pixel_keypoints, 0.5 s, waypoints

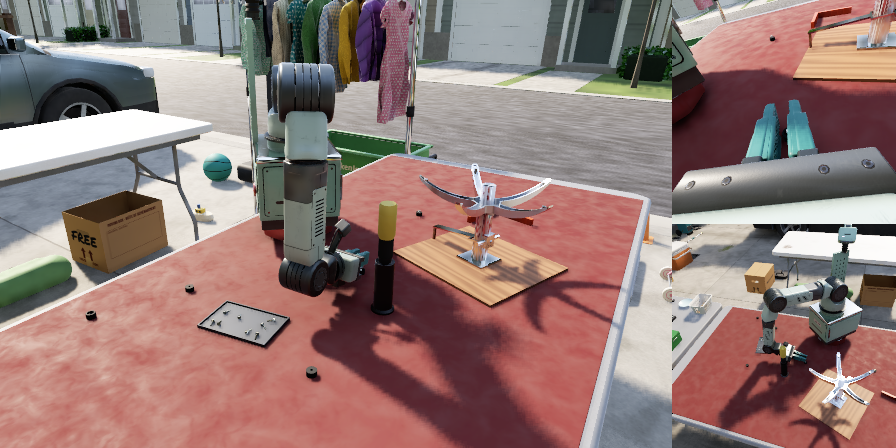R 54 75 1094, 51 -9 86, 85 24 -48, 14. Camera 548, 1 -92 -40

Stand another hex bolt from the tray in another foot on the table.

R471548466506544458518570441
